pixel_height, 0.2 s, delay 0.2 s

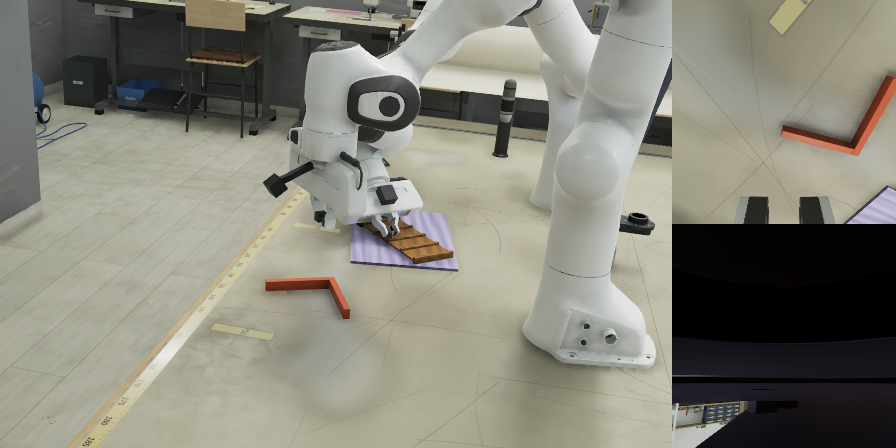R 161 664 1646, 38 62 -68, 87 0 49, 6. L 15 500 1276, 0 100 0, -49 0 87, 17. Camera 701, 3 37 93, 100 -7 0

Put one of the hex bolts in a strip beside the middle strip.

R389230034500500500494 L323216200500500500500
